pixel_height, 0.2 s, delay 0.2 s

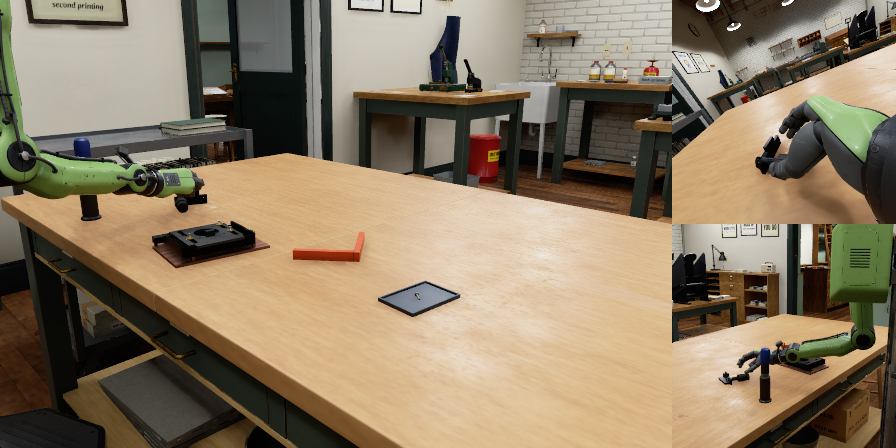R -404 329 1411, -19 52 83, 93 -17 32, 50, tips 15 14 124, 24 79 126, 6 79 125, -10 40 66. Base. Camera 389, 0 29 96, 100 1 0

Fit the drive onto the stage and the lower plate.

R179192050500500500496t500503500i500498500m500498500r500500500 B500500500
